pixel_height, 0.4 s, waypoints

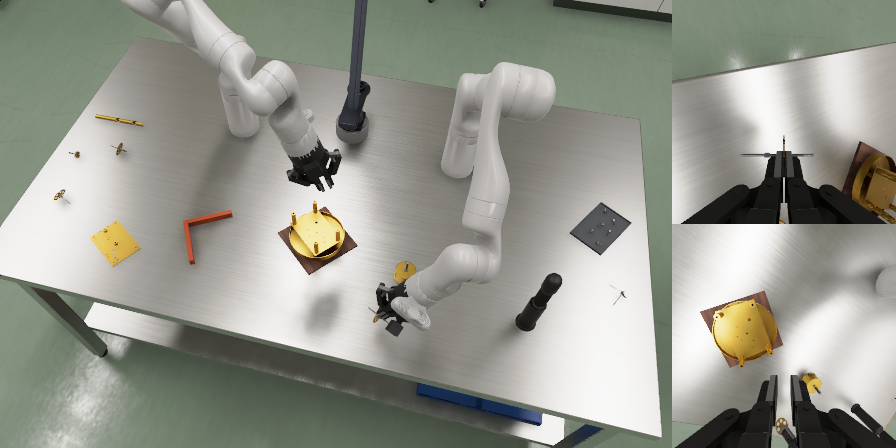R -40 983 775, 29 95 5, 92 -30 27, 13. L 101 1147 525, -44 89 10, -78 -44 45, 1. Camera 1235, -1 83 56, 100 1 0

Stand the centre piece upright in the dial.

R300189297514525480500 L377303097483527507499
